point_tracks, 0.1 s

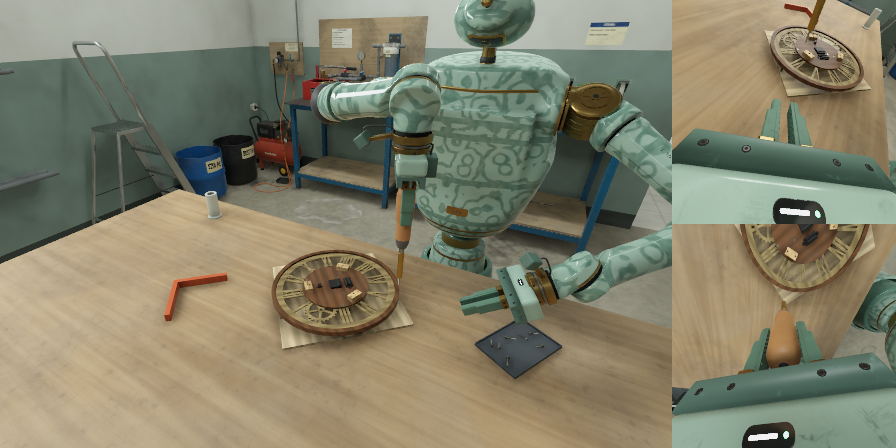R 129 -19 651, 2 88 48, 12 -48 87, 35. L 265 164 705, -87 33 36, 16 -50 85, 12. Base. Camera 578, -1 -87 -49
0: (409.7, 149.5, 0.593)
1: (405.2, 219.5, 0.627)
2: (403.6, 206.2, 0.675)
10: (530.5, 288.7, 0.662)
11: (465.3, 299.2, 0.718)
12: (467.9, 310.2, 0.691)
base: (0.000, 0.000, 0.000)

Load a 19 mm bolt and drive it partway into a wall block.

0: (380.3, 151.8, 0.618)
1: (377.4, 217.7, 0.657)
2: (377.8, 207.2, 0.695)
10: (537.4, 282.1, 0.655)
11: (477.3, 302.9, 0.722)
12: (480.5, 314.3, 0.695)
